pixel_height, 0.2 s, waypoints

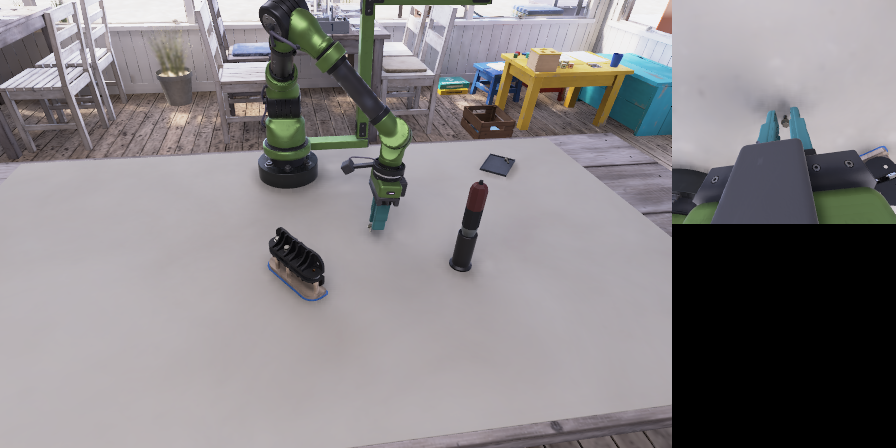R 103 574 786, -10 99 -1, 12 0 -99, 19. Camera 604, 1 60 80, 100 -1 0

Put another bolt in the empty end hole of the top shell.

R376220031500500500481
